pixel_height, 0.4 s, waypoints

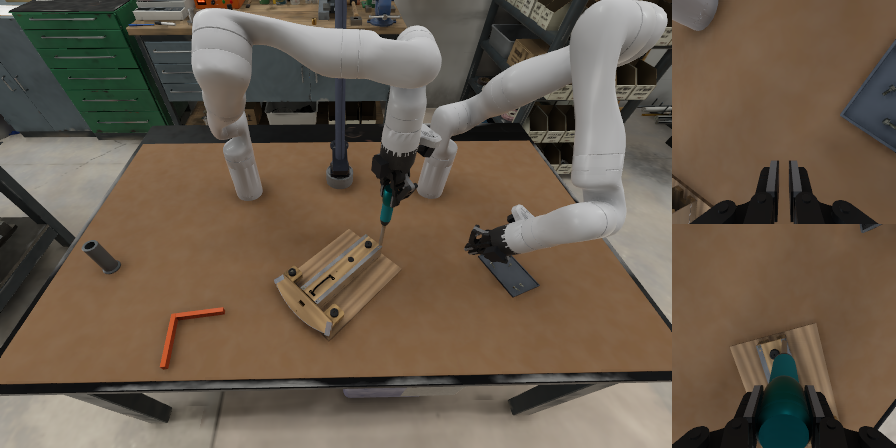R 132 506 529, 1 100 1, 48 1 -87, 34. L 388 688 501, -27 86 42, 73 47 -49, 8. Camera 772, 0 76 65, 100 0 0

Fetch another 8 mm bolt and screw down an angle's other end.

R389192267500500500466 L480248084505455474501
